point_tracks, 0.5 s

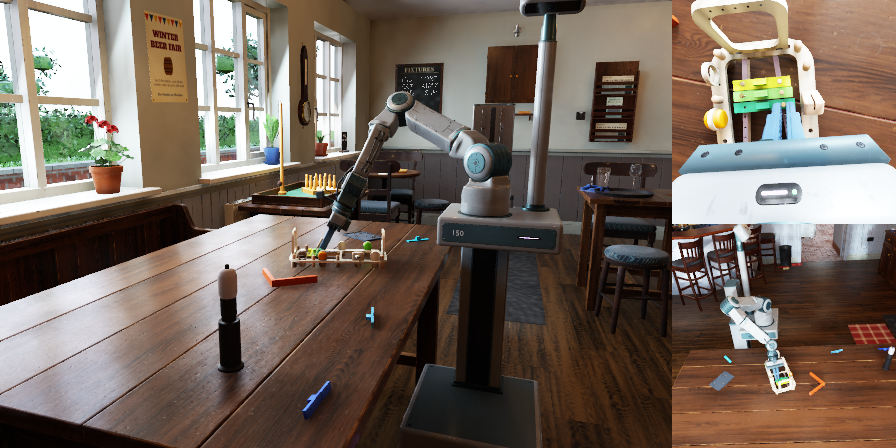R -40 70 1677, -45 87 20, 5 -19 98, 6. Base. Camera 444, 0 -98 -19
0: (339.3, 212.2, 1.654)
1: (322.7, 245.1, 1.665)
2: (323.3, 243.3, 1.690)
base: (0.000, 0.000, 0.000)

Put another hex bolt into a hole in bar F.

0: (338.9, 212.9, 1.656)
1: (322.3, 245.7, 1.668)
2: (322.8, 244.0, 1.691)
